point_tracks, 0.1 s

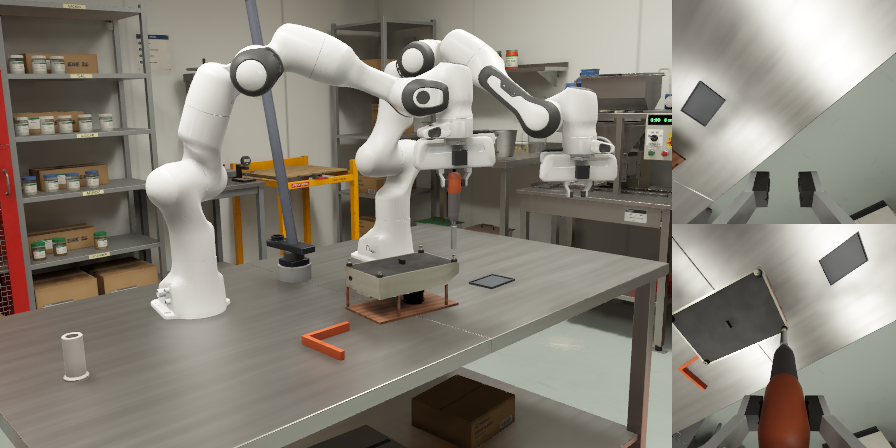R 292 -105 1638, 3 98 20, 99 -6 13, 34. L 666 -86 1833, 3 98 19, 100 -1 -8, 24. Camera 1297, -3 -98 -19
0: (453.3, 131.6, 1.614)
1: (442.5, 181.1, 1.634)
2: (463.6, 180.0, 1.641)
10: (577.8, 148.3, 1.810)
11: (584.2, 191.7, 1.831)
12: (568.0, 191.9, 1.834)

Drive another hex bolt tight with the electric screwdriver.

0: (453.6, 135.4, 1.615)
1: (449.6, 184.4, 1.637)
2: (457.3, 183.9, 1.641)
